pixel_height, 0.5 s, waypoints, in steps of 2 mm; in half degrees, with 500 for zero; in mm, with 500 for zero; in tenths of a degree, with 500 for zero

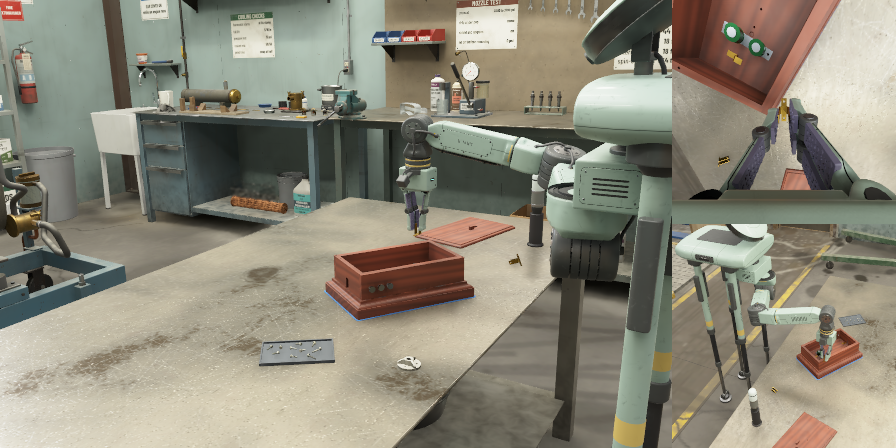R 199 454 1614, 0 100 2, -79 -1 61, 13. Base. Camera 1359, -1 27 96, 100 3 0

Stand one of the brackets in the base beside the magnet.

R407233452499546501487 B500500500
